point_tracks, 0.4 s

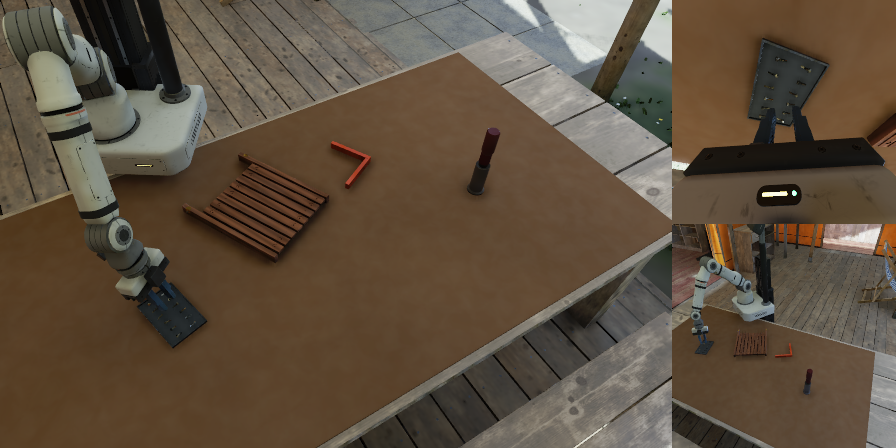R -388 172 1176, 27 67 69, 35 -73 58, 24. Base. Camera 1849, 1 -62 -78
0: (136.1, 266.3, 1.094)
1: (159.2, 306.9, 1.163)
2: (169.6, 291.1, 1.189)
base: (0.000, 0.000, 0.000)

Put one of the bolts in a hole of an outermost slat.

0: (126.3, 267.3, 1.096)
1: (161.1, 302.5, 1.165)
2: (166.0, 289.9, 1.186)
